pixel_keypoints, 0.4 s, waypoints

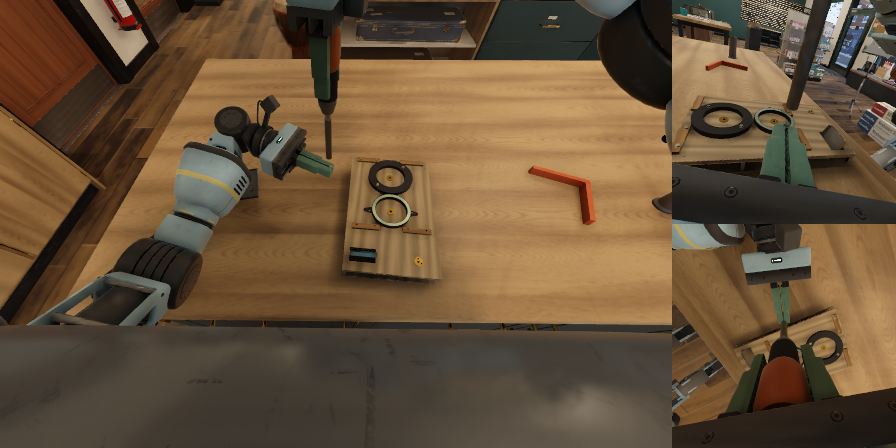R -12 -202 330, -1 51 86, 27 -83 49, 37. L -19 -113 483, 91 41 -7, -39 79 -47, 2. Base. Camera 473, 0 -51 -86

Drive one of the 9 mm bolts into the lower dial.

R488114495488289525492278470 L436377480487414482490407477 B500500500
